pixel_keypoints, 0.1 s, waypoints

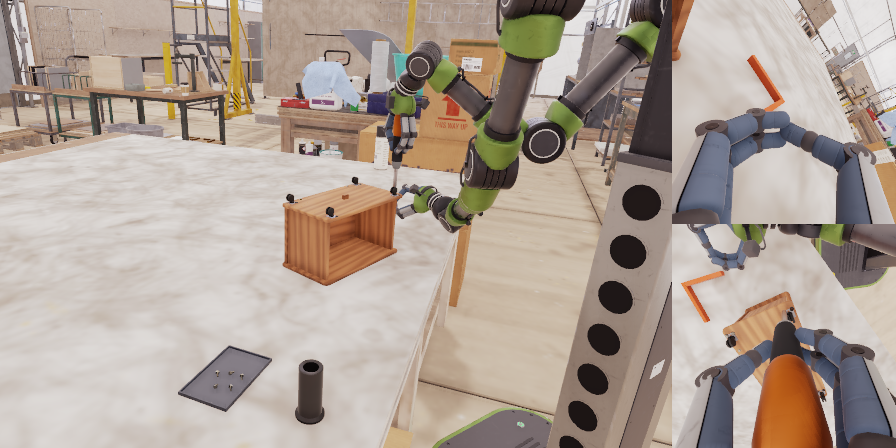R 164 -207 1296, -6 94 34, 51 32 -80, 18, tips 0 -17 144, 12 20 146, -12 17 146. L 179 -70 1554, -81 5 58, 24 -87 43, 0, tips 0 5 129, 12 -4 131, -12 -4 131. Base. Camera 565, 4 -93 -35

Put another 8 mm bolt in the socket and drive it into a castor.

R564281484557351479563353488t500520492i500483495m500484493 L588462501555460502554472499t500500500i500500500m500500500 B500500500
